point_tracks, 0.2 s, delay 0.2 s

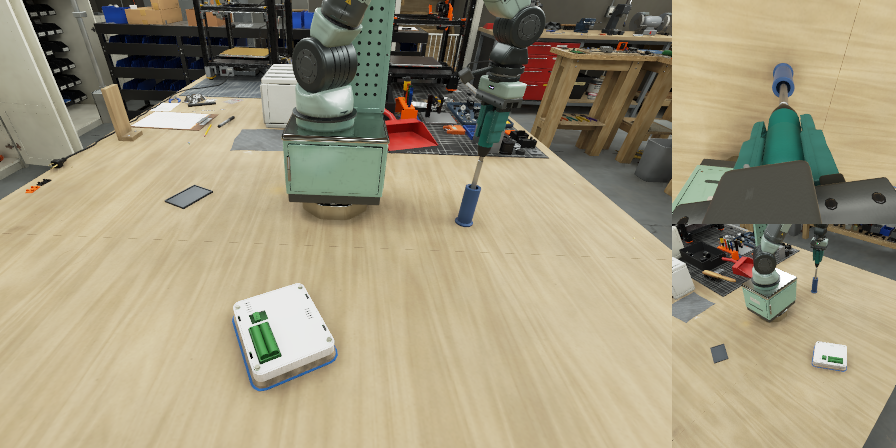R 359 -212 818, -2 82 57, 28 55 -79, 34. Camera 534, 2 -82 -57
0: (501.9, 79.6, 0.750)
1: (480.0, 129.5, 0.839)
2: (494.3, 137.4, 0.797)

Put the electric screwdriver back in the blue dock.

0: (501.5, 82.0, 0.754)
1: (484.1, 133.8, 0.830)
2: (489.3, 136.8, 0.814)
